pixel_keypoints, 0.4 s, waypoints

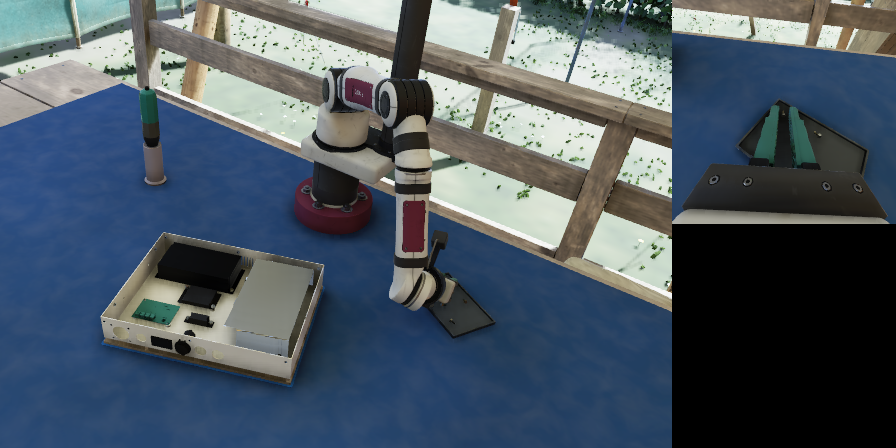R 213 108 1171, 40 4 92, 84 38 -38, 14. Camera 768, 9 -81 -58

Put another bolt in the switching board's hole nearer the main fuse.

R593587500604579498614586502
